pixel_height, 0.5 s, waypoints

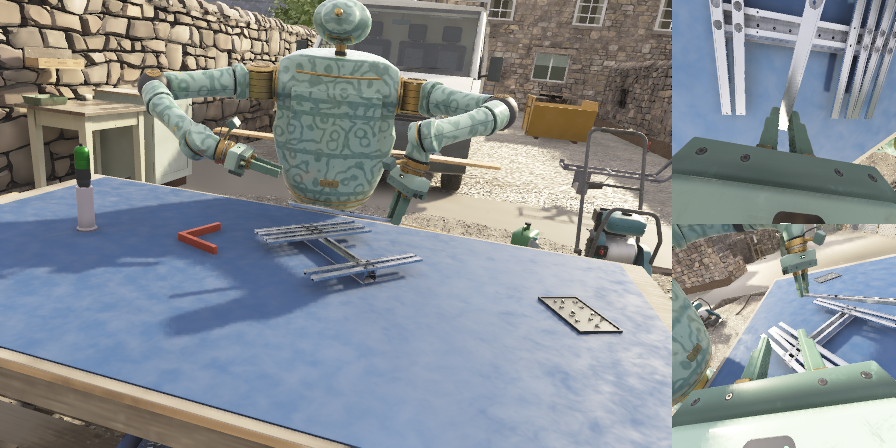R -129 275 1242, 97 26 -3, -4 2 -100, 38. L 175 349 1156, -22 97 1, -39 -10 91, 14. Base. Camera 457, 3 31 95, 100 -9 0

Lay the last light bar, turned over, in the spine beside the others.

R254172171504500588500 L401239064501481475486 B500500500
